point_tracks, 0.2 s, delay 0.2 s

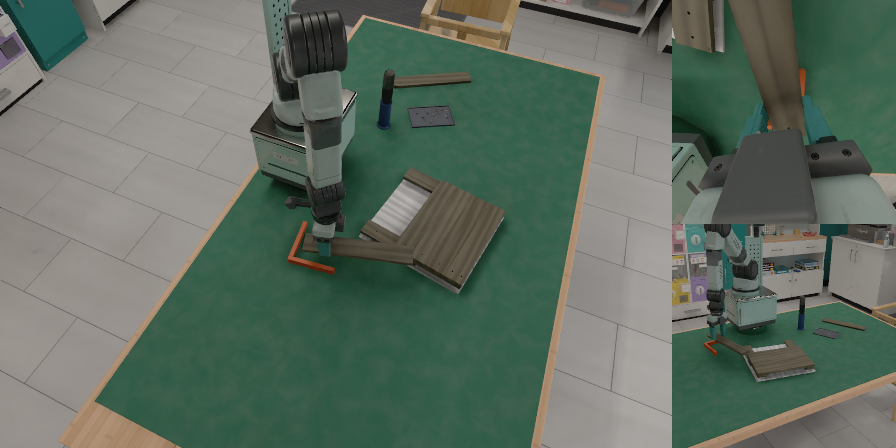R -25 47 1192, 0 57 82, -15 82 -56, 51. Camera 1108, 0 -56 -83
0: (324.8, 214.2, 1.093)
1: (327.7, 229.9, 1.212)
2: (323.3, 252.8, 1.173)

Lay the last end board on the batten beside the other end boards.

0: (359.9, 201.3, 1.111)
1: (353.5, 219.8, 1.226)
2: (362.2, 237.9, 1.194)
